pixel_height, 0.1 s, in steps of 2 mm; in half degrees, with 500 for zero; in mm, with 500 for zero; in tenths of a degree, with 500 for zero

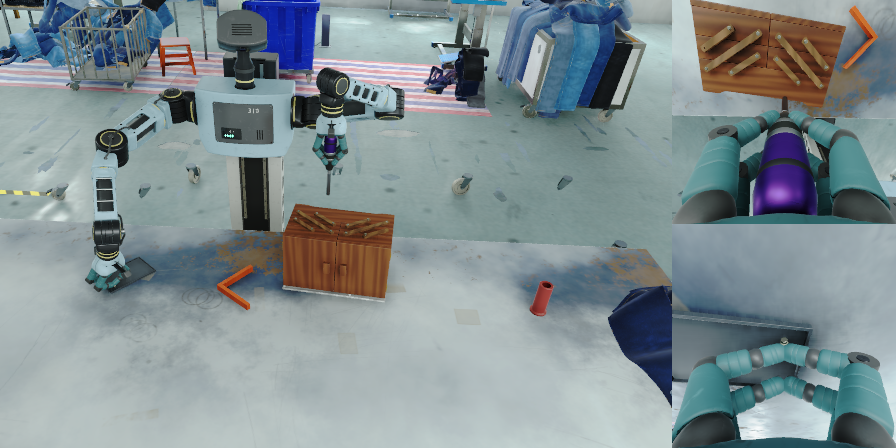R -627 1072 1228, -21 97 15, -57 0 -82, 0, tips 19 -5 108, 19 6 108, -19 6 109, -19 -7 108. L 15 699 1374, 0 100 0, -100 0 1, 8, tips 18 12 130, 19 -12 130, -19 -5 128, -19 4 128. Base. Camera 1832, 3 56 83, 100 -5 0

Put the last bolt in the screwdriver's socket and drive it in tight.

R108283380500500500500t500501499i500497498m500497498r500504498 L329157567500500500492t498475484i512537472m500529478r500470476 B500500500
